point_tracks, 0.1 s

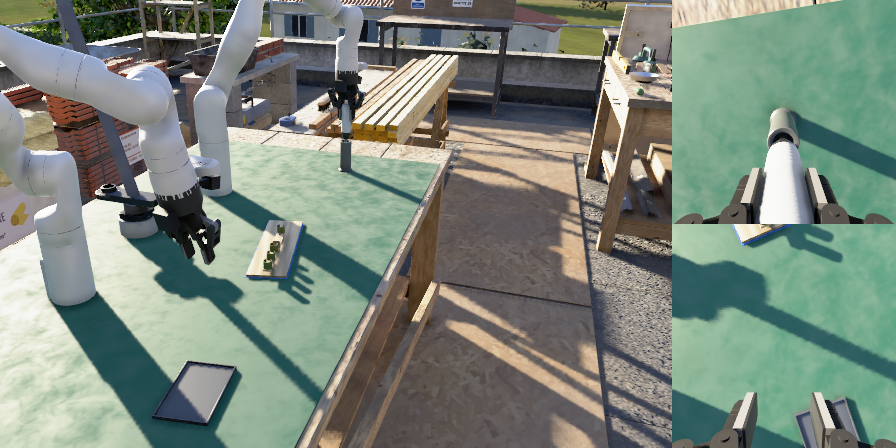R -255 47 1089, 11 79 61, 88 21 -43, 40. L 36 -373 1995, 0 90 43, 89 19 -41, 32. Camera 702, 1 -91 -42
0: (178.5, 195.3, 1.016)
1: (183.8, 244.8, 1.102)
2: (209.1, 252.1, 1.076)
10: (345.8, 76.4, 1.944)
11: (352.5, 113.3, 1.985)
12: (338.6, 111.5, 2.006)

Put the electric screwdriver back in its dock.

10: (345.6, 79.5, 1.949)
11: (348.1, 115.6, 1.996)
12: (342.8, 114.9, 2.004)
